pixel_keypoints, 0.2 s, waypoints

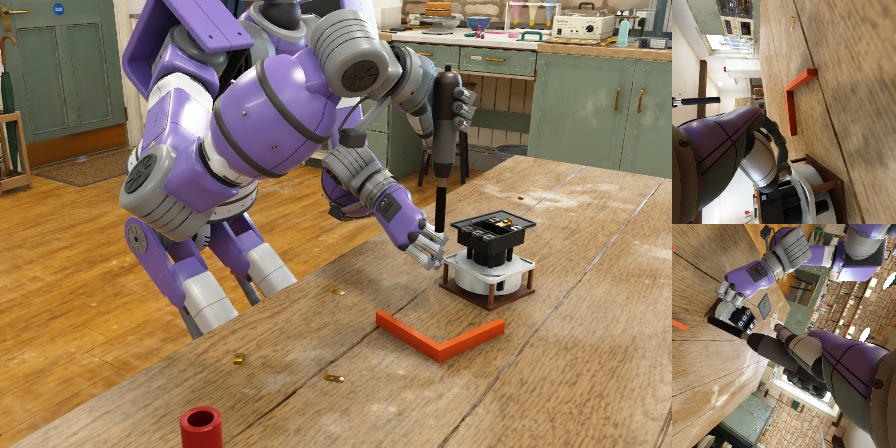R 185 -118 830, 93 35 12, -4 -22 98, 0, tips 65 96 79, 21 36 81, 5 32 72, -11 30 66. L 169 57 1043, 80 56 22, -1 -35 94, 0, tips 18 -42 106, 21 -49 107, 7 -44 66, -10 -42 58. Base. Camera 1254, 0 -93 -36

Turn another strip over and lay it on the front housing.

R536313456631373452628371453t499499502i500500499m500501497r500501497 L553487482605553496609561496t500509502i498490501m499501507r500502507 B500500500
